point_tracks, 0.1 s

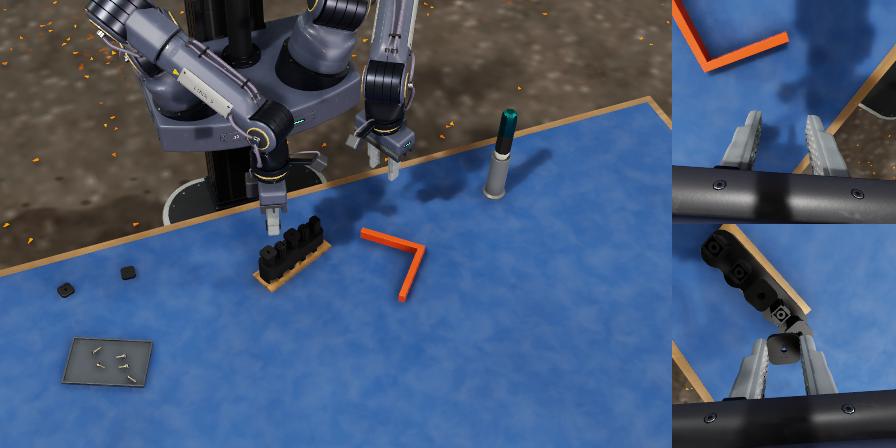R -117 -4 1719, -2 72 69, 13 69 -71, 27. L 92 -110 1788, 3 60 80, -71 -55 45, 38. Base. Camera 1469, 1 -64 -77
0: (269.7, 171.8, 1.636)
1: (270.8, 212.4, 1.736)
2: (272.8, 229.8, 1.703)
10: (383.6, 122.8, 1.692)
11: (372.1, 158.1, 1.801)
12: (394.0, 173.8, 1.775)
base: (0.000, 0.000, 0.000)

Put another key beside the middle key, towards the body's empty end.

0: (281.1, 163.4, 1.645)
1: (280.9, 210.1, 1.734)
2: (284.5, 216.9, 1.721)
10: (383.4, 122.7, 1.692)
11: (372.0, 158.1, 1.801)
12: (393.9, 173.8, 1.775)
